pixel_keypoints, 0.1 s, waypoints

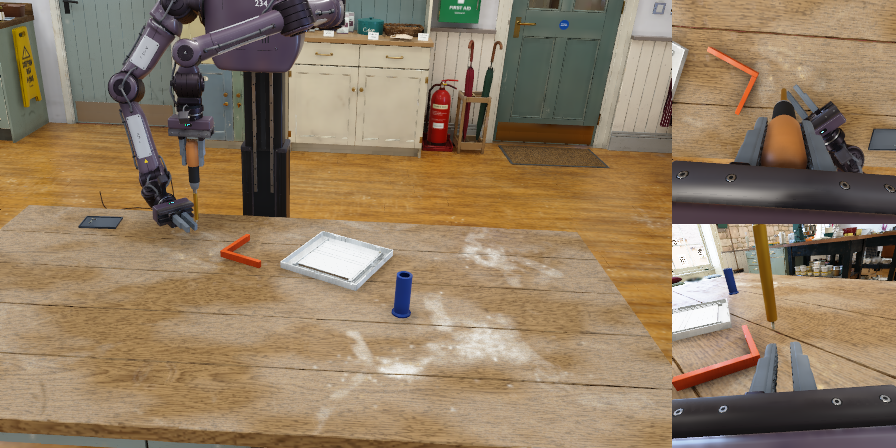R -416 8 1810, 65 46 -60, -75 26 -61, 13. L -385 -170 1711, -4 91 42, -100 -6 4, 35. Base. Camera 862, 4 -91 -42

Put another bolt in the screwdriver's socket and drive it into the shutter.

R325469511349494511339499511 L371340507364404506381406507 B500500500
